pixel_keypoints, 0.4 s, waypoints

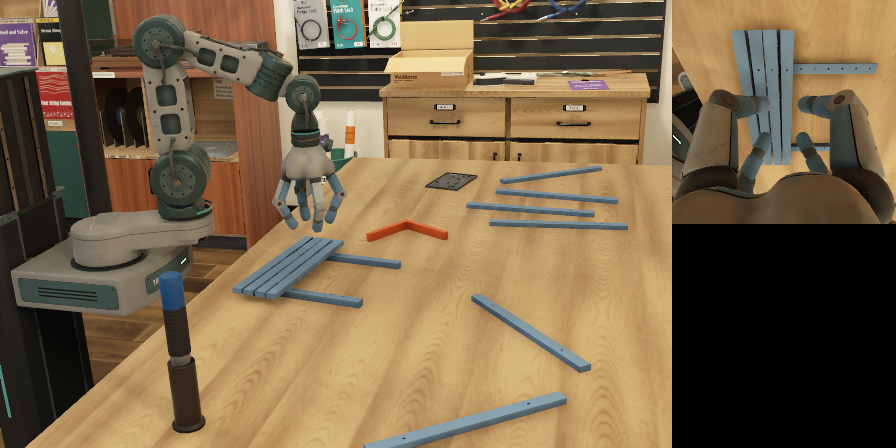R -52 -11 1674, 5 94 33, 33 29 -90, 58, tips 0 -39 158, 38 0 158, 0 38 157, -38 0 157. Base. Camera 1400, -5 -94 -32

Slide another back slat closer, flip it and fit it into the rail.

R471406500468481502480498498t500500500i500500500m500501500r500500500 B500500500
